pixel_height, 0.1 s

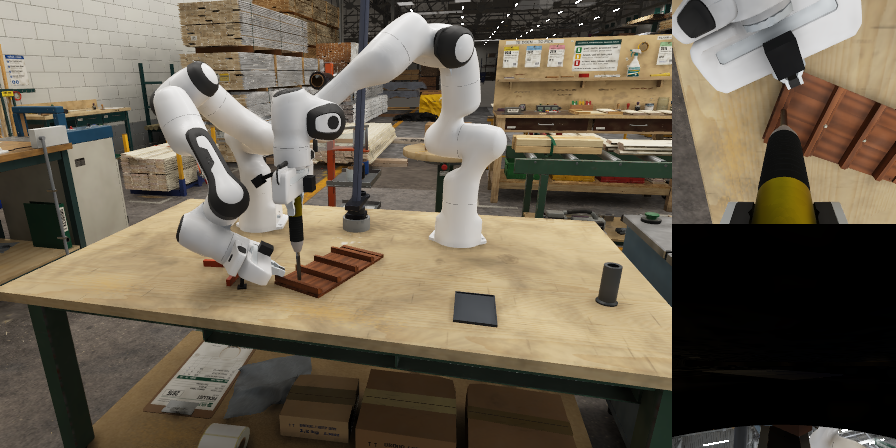R -159 499 1122, 86 50 13, -16 1 99, 0. L -108 314 1094, 1 100 0, 25 0 97, 35. Camera 538, -1 31 95, 100 2 0

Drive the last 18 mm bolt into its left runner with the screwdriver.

R279271035500500501500 L294208222500500501492
